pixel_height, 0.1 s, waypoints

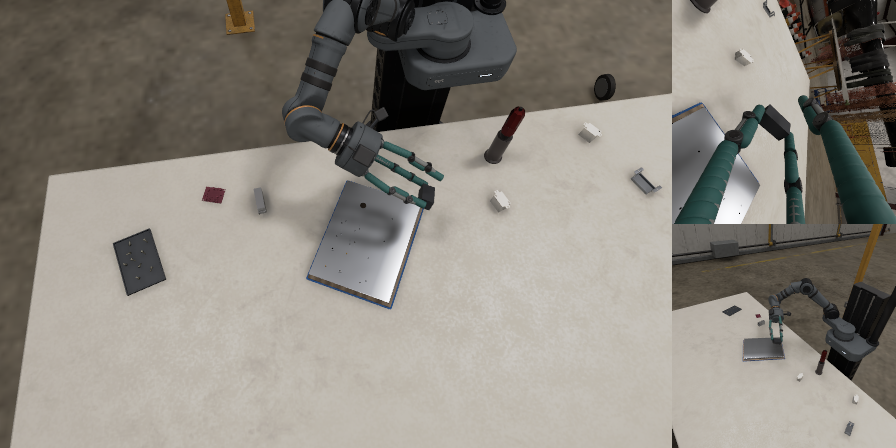R 178 813 437, 87 37 -33, 46 -85 24, 61. Base. Camera 1002, -2 92 40, 100 2 0

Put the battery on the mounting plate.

R400203143520508476494
